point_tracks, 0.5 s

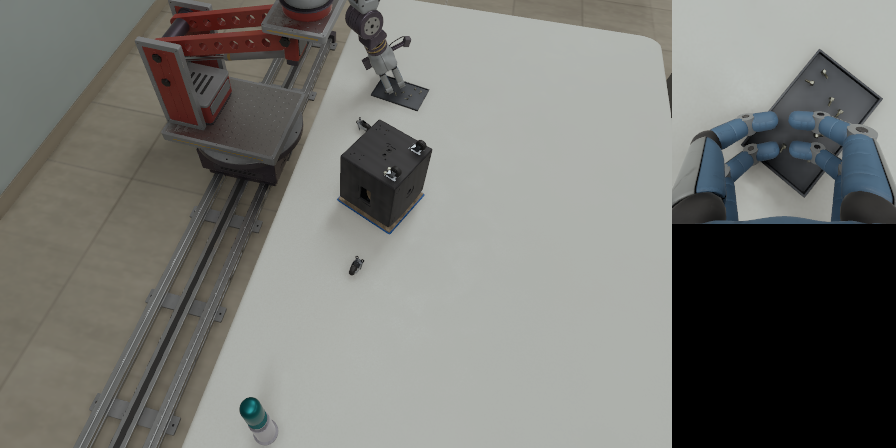R 172 -417 1447, 40 41 82, 24 81 -53, 10, tips 18 -13 131, 18 13 130, -18 13 131, -18 -13 131. Base. Camera 1001, 0 -54 -84
0: (379.9, 54.6, 1.349)
1: (391.4, 79.4, 1.455)
2: (394.5, 86.0, 1.439)
3: (0.018, -0.013, 0.131)
4: (0.018, 0.013, 0.130)
5: (-0.018, 0.013, 0.131)
6: (-0.018, -0.013, 0.131)
base: (0.000, 0.000, 0.000)

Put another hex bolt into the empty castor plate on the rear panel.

0: (381.5, 48.6, 1.333)
1: (393.1, 74.1, 1.439)
2: (396.2, 80.8, 1.423)
4: (0.018, 0.012, 0.130)
